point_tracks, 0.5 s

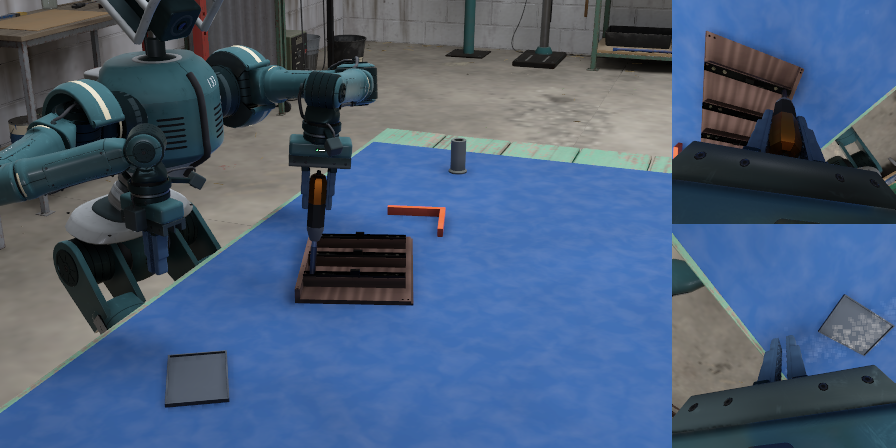R -299 69 1517, 2 93 38, 75 24 -62, 9. L -35 -41 1661, -7 92 37, -100 -5 -6, 32. Base. Camera 747, -1 -93 -37
0: (149.9, 197.1, 1.472)
1: (151.2, 262.0, 1.526)
2: (162.0, 266.5, 1.508)
10: (320.0, 138.0, 1.616)
11: (301.9, 200.1, 1.660)
12: (330.0, 201.5, 1.663)
base: (0.000, 0.000, 0.000)

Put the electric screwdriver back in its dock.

0: (150.0, 197.0, 1.472)
1: (151.2, 261.9, 1.526)
2: (162.2, 266.5, 1.508)
10: (367.7, 148.8, 1.617)
11: (336.1, 203.8, 1.660)
12: (346.1, 207.7, 1.664)
